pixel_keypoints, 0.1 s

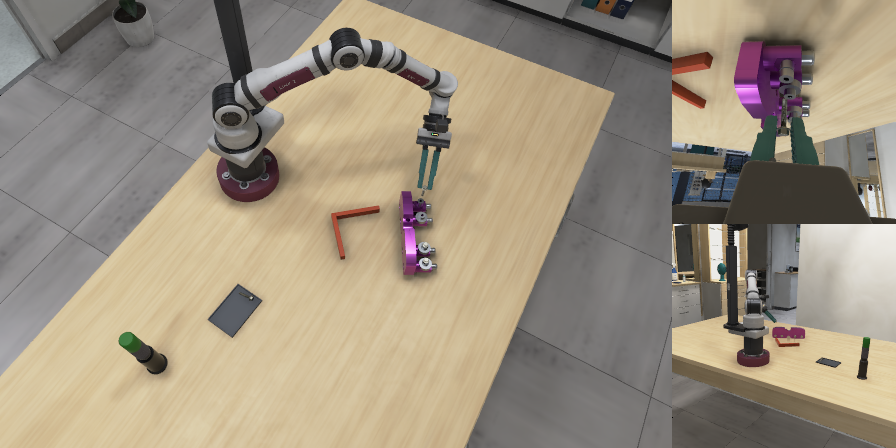R 229 -102 1269, -14 96 24, 98 16 -9, 13. Camera 1158, 0 -50 -87

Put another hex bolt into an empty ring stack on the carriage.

R595375509583444510591445510
